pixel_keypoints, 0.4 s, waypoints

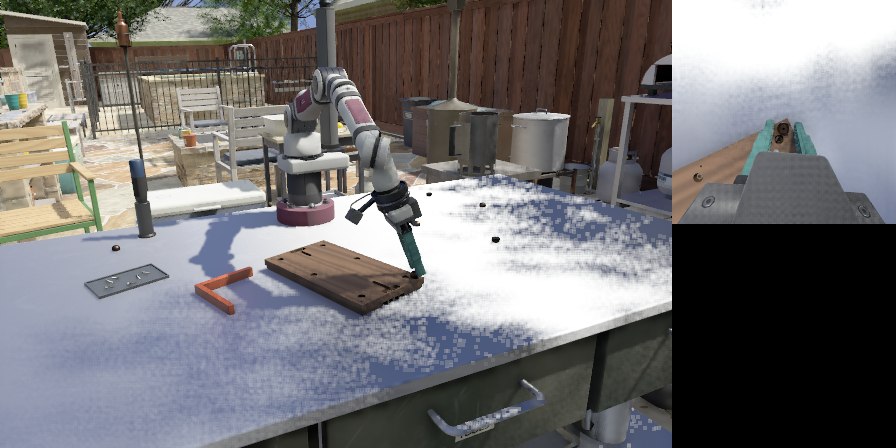R 158 82 994, 36 86 35, 20 30 -93, 29. Camera 444, -3 -95 -31

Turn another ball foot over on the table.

R590444545589524536604533534
